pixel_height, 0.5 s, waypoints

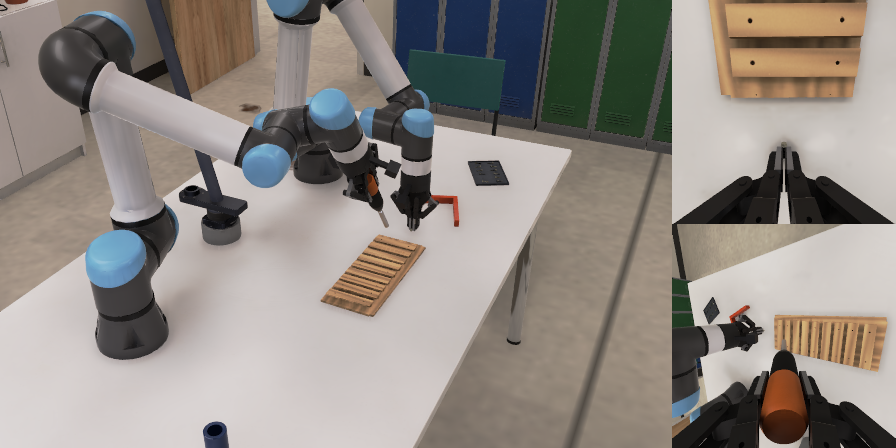R 58 752 1389, 27 84 46, -39 54 -75, 33. L 184 980 1624, 0 100 1, -88 -1 47, 2. Camera 1013, -1 52 85, 100 2 0

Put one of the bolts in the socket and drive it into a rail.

R368186262500500500481 L412222025500500500498
